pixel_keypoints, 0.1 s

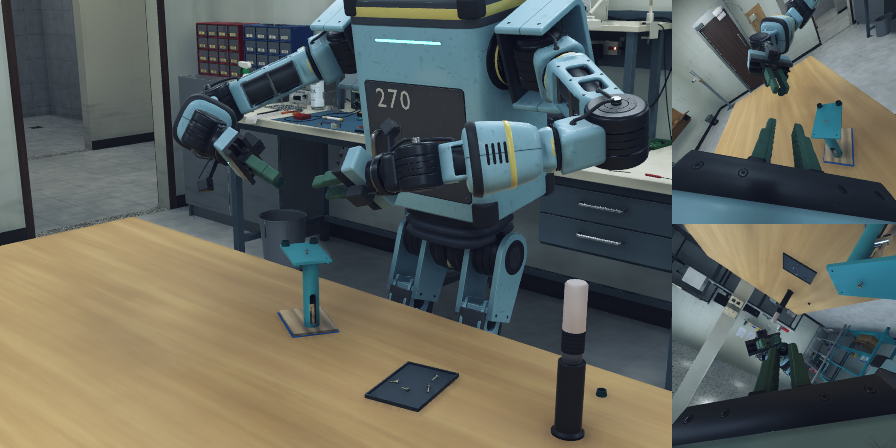R -110 -82 1639, 70 46 -54, 33 46 82, 14. L -17 -63 1540, -70 12 70, 64 54 54, 24. Base. Camera 650, -1 -96 -27

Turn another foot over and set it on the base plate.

R405384489443441503445448497 L554416493515467490497448493 B500500500
